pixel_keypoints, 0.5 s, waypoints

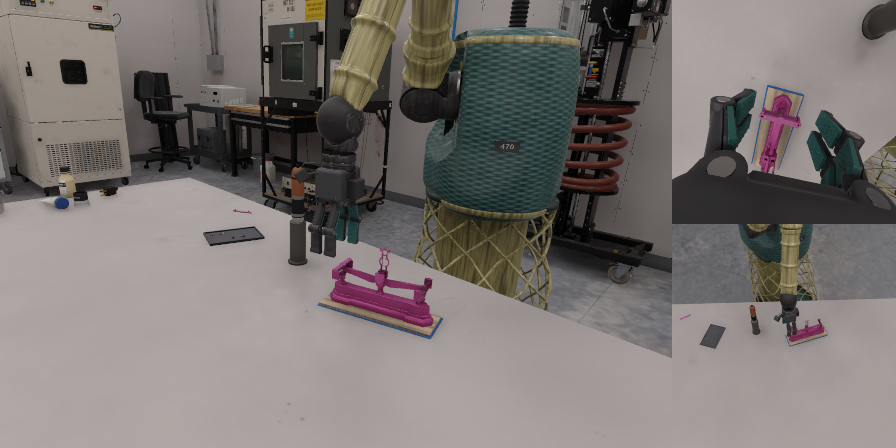R -1 34 857, -4 95 30, 50 -24 83, 78. Camera 429, 3 -95 -32

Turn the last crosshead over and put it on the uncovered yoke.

R433428589417518596455504570
